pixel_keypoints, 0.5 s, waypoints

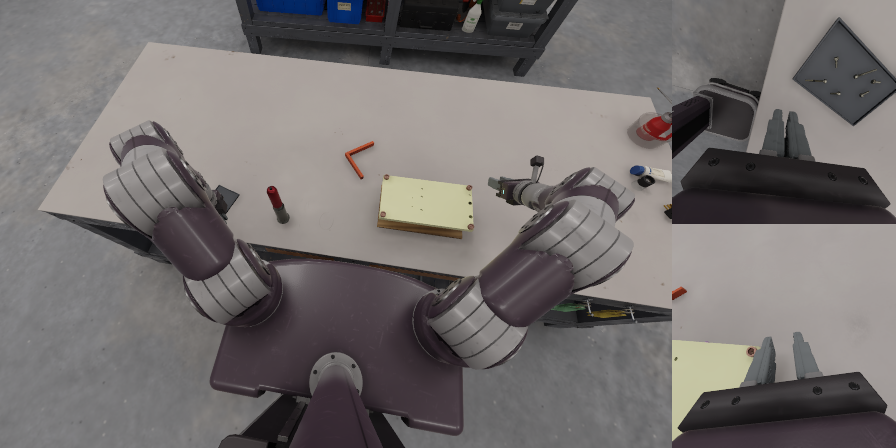R 531 -139 906, -7 -37 93, 100 -7 4, 28. L -391 -14 945, 1 42 91, 2 -91 42, 8. Base. Camera 929, 0 -40 -92

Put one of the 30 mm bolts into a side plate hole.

R684450500652436500666435500 L368461507380485502387493504 B500500500
